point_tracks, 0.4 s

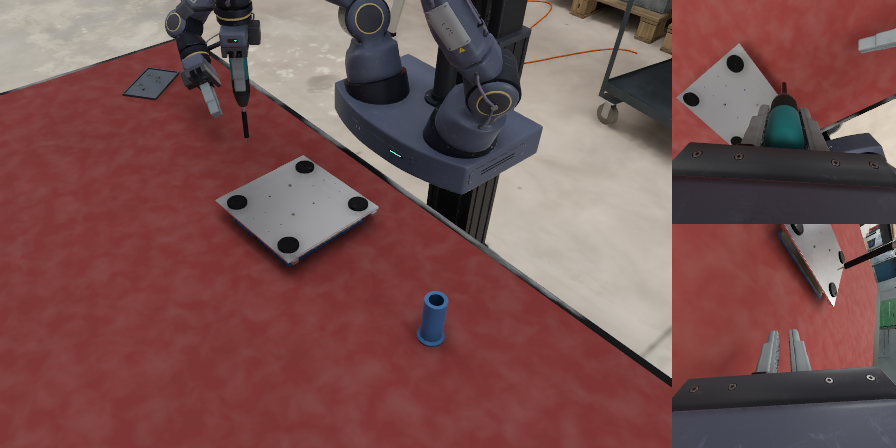R -278 -261 1462, 36 92 -16, -15 -12 -98, 12. L -185 -282 1235, 0 74 67, -4 -67 74, 35. Base. Camera 872, 0 -74 -67
0: (197.5, 63.7, 1.482)
1: (216.6, 111.5, 1.478)
2: (212.0, 107.5, 1.447)
10: (233.4, 18.8, 1.155)
11: (240.8, 71.1, 1.255)
12: (238.9, 85.1, 1.215)
base: (0.000, 0.000, 0.000)

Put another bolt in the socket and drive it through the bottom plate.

0: (190.1, 55.3, 1.495)
1: (206.4, 104.9, 1.504)
2: (205.8, 100.9, 1.473)
10: (237.4, 24.3, 1.143)
11: (244.0, 80.9, 1.231)
12: (243.3, 86.5, 1.215)
